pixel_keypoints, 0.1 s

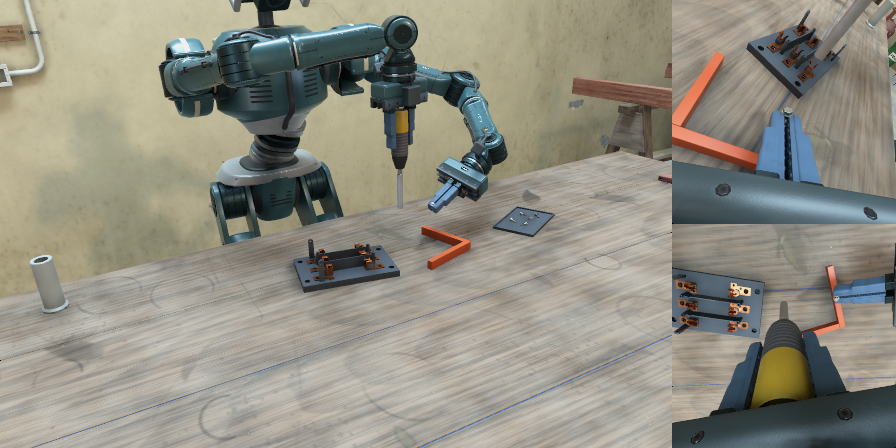R 130 -171 1077, 6 91 40, 81 -28 51, 35. L 224 -41 1187, -70 65 -28, -68 -49 55, 3. Base. Camera 529, -6 -92 -40

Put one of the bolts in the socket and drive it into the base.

R562284500555376503569370496 L621434504583471494587475495 B500500500
